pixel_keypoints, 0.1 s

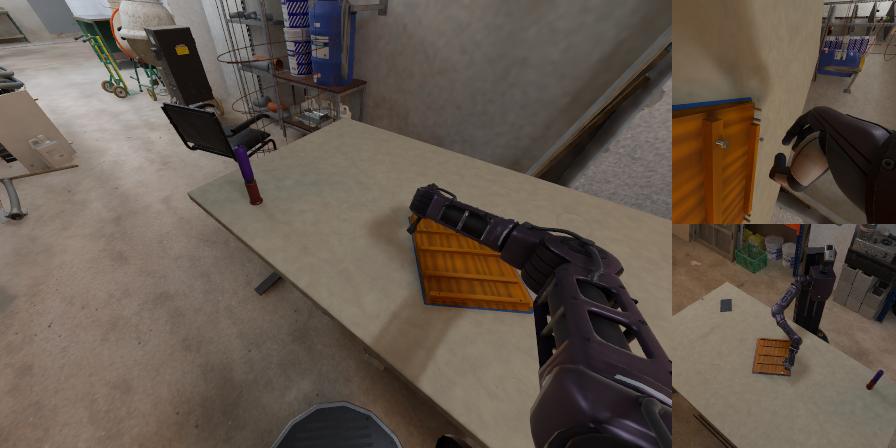R 302 -51 714, 74 29 61, -32 -64 70, 6, tips 15 26 90, 15 53 92, 6 37 62, -8 34 55, -18 33 50. Base. Head -5 45. Camera 546, 0 -70 -71

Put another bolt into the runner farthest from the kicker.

R581452471598480492594476483t500501500i500499500m500500500r500500499l500500500 B500500500
